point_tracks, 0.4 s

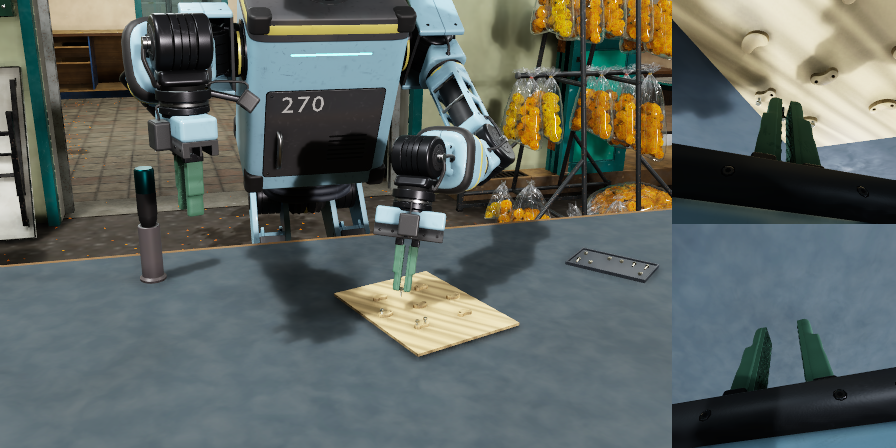R -193 -28 929, 0 95 31, 50 27 -83, 26. L 108 97 1133, -13 99 0, 98 13 -16, 6. Base. Camera 513, 0 -95 -32
0: (183.7, 112.0, 0.892)
1: (184.2, 197.9, 0.948)
2: (195.5, 206.5, 0.910)
10: (410.9, 209.3, 1.133)
11: (409.5, 283.7, 1.131)
12: (393.4, 281.5, 1.135)
base: (0.000, 0.000, 0.000)

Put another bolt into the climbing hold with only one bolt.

0: (183.9, 111.9, 0.892)
1: (184.4, 197.8, 0.948)
2: (195.7, 206.4, 0.910)
10: (400.8, 217.9, 1.127)
11: (400.3, 292.8, 1.125)
12: (384.6, 290.6, 1.132)
